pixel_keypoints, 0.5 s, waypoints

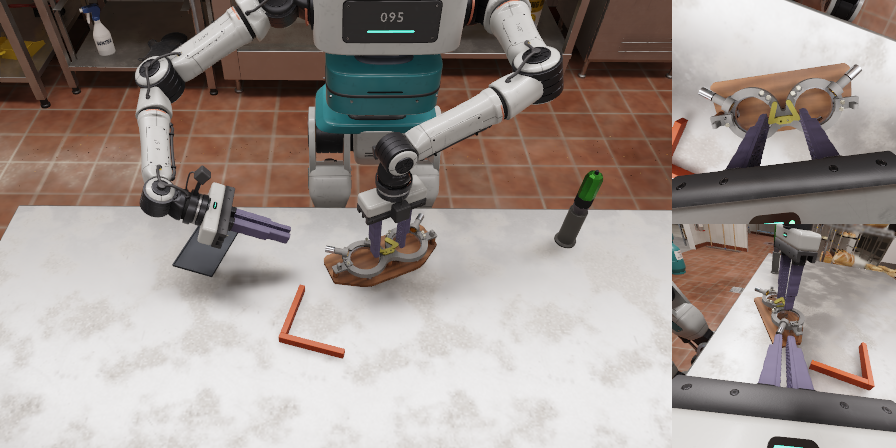R -109 21 1168, 91 28 30, -1 74 -67, 8. L 110 46 1201, 1 66 75, 91 -32 27, 50. Base. Camera 984, 0 -67 -74

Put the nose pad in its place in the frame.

R391489500447504502446523498 L554476502564525501538541503 B500500500
